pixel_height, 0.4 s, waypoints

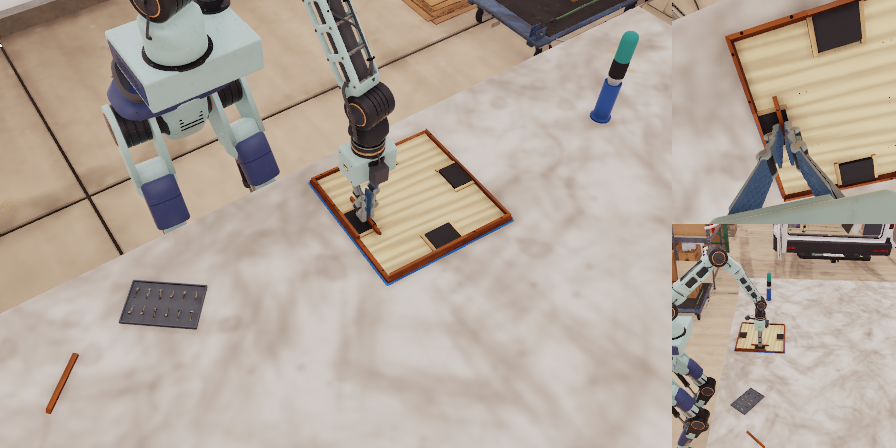R 47 1060 895, 0 100 0, 86 0 51, 5. Base. Camera 1099, -1 78 63, 100 1 0

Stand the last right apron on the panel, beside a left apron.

R368196062500489500495 B500500500
